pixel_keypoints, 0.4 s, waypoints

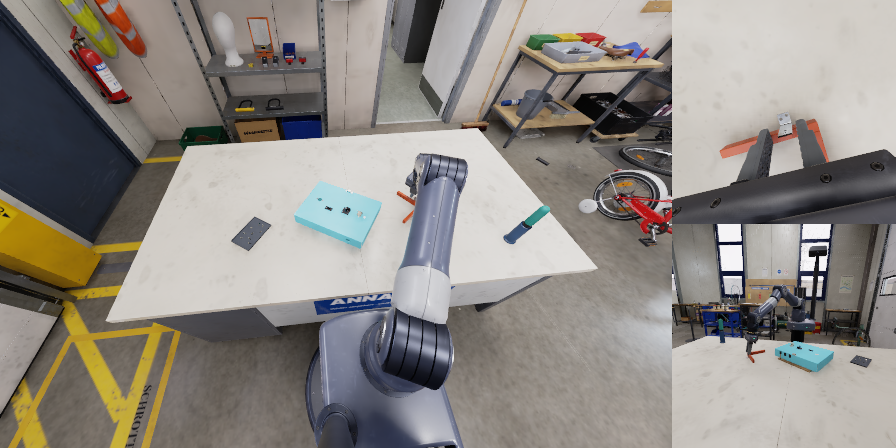R 367 -123 1027, 15 46 88, 68 59 -43, 31. Base. Head -6 54. Camera 801, 0 -59 -81

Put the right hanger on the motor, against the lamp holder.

R583435506574455505583464505 B500500500 E498499
